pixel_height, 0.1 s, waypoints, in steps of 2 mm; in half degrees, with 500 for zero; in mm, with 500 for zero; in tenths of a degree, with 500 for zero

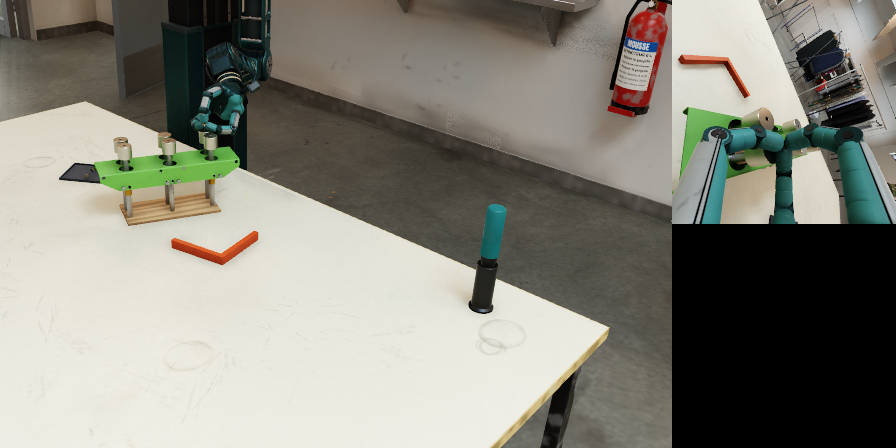R -269 622 1639, -34 27 -90, -86 -48 18, 3, tips 0 -10 134, 9 5 135, -8 5 135. Base. Camera 1572, 2 46 89, 100 -5 0

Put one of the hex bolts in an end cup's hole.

R202125475492500502497t500505497i489494492m509497494 B500500500
